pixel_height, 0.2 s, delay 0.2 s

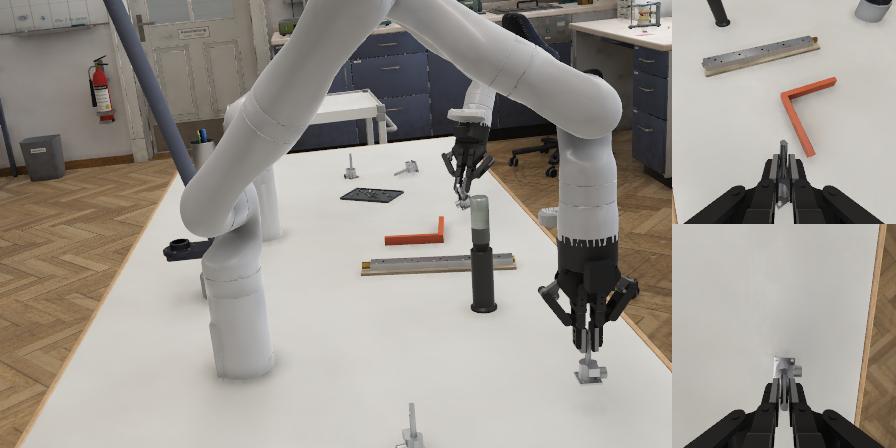R 290 509 973, 0 100 0, 100 0 4, 9. L 247 528 1811, -31 80 -51, -87 -2 49, 9. Camera 623, -3 31 95, 100 10 0

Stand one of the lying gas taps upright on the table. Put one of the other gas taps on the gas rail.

R587332114500500500491 L477187089465470514491
